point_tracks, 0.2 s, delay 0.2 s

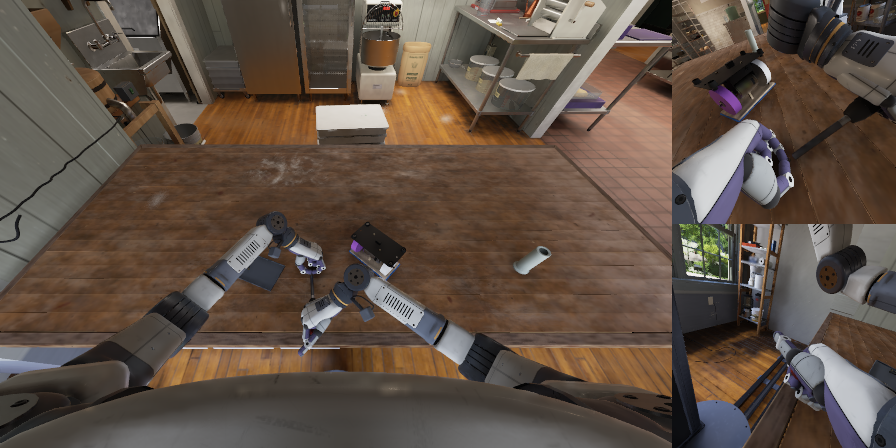R -61 323 612, -15 92 36, -94 -2 -34, 0, tips 68 94 80, 22 40 75, 5 33 60, -12 30 58, -27 40 69. L -80 168 759, 2 85 53, -100 6 -6, 0, tips 19 -40 106, 19 -52 107, 6 -45 62, -10 -43 56, -22 -42 51. Base. Head 0 52. Camera 697, 0 -62 -79
0: (318.0, 306.8, 0.568)
1: (316.2, 340.5, 0.615)
2: (309.1, 341.7, 0.609)
3: (0.068, 0.094, 0.080)
4: (0.022, 0.040, 0.075)
5: (0.005, 0.033, 0.060)
6: (-0.012, 0.030, 0.058)
7: (-0.027, 0.040, 0.069)
10: (308.3, 244.4, 0.695)
11: (308.4, 272.9, 0.758)
12: (314.3, 272.4, 0.759)
13: (0.019, -0.040, 0.106)
14: (0.019, -0.052, 0.107)
15: (0.006, -0.045, 0.062)
16: (-0.010, -0.043, 0.056)
17: (-0.022, -0.042, 0.051)
base: (0.000, 0.000, 0.000)
head: (-0.001, 0.909)

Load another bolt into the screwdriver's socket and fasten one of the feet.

0: (318.5, 306.3, 0.569)
1: (316.2, 339.7, 0.617)
2: (309.1, 340.8, 0.610)
3: (0.065, 0.096, 0.080)
4: (0.022, 0.041, 0.072)
5: (0.005, 0.035, 0.057)
6: (-0.012, 0.032, 0.055)
7: (-0.028, 0.041, 0.069)
10: (308.4, 245.1, 0.698)
11: (308.3, 273.5, 0.761)
12: (314.3, 273.0, 0.762)
13: (0.020, -0.056, 0.095)
14: (0.022, -0.038, 0.098)
16: (-0.010, -0.042, 0.056)
17: (-0.021, -0.041, 0.052)
head: (-0.002, 0.908)
